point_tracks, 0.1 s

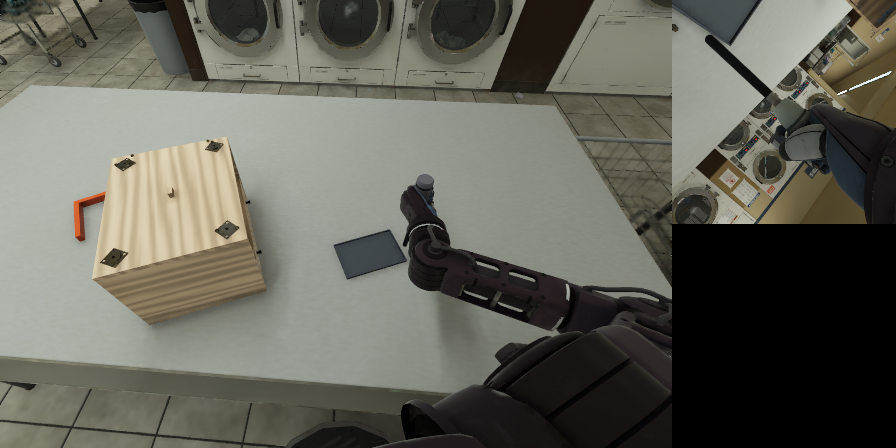R 196 -61 639, 68 -51 52, -73 -45 52, 0, tips 30 53 86, 17 30 59, 5 29 59, -7 26 55, -18 25 53. Base. Head -26 51. Camera 633, 0 -62 -78
0: (397.8, 222.9, 0.576)
1: (436.8, 194.6, 0.634)
2: (428.0, 190.6, 0.644)
3: (0.030, 0.053, 0.086)
4: (0.017, 0.030, 0.059)
5: (0.005, 0.029, 0.059)
6: (-0.007, 0.026, 0.055)
7: (-0.018, 0.025, 0.053)
base: (0.000, 0.000, 0.000)
head: (-0.450, 0.897)

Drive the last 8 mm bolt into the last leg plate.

0: (397.7, 227.7, 0.590)
1: (436.7, 200.1, 0.647)
2: (428.2, 196.1, 0.657)
3: (0.028, 0.056, 0.085)
4: (0.018, 0.039, 0.046)
5: (0.004, 0.038, 0.050)
6: (-0.009, 0.036, 0.045)
7: (-0.018, 0.033, 0.040)
head: (-0.448, 0.897)
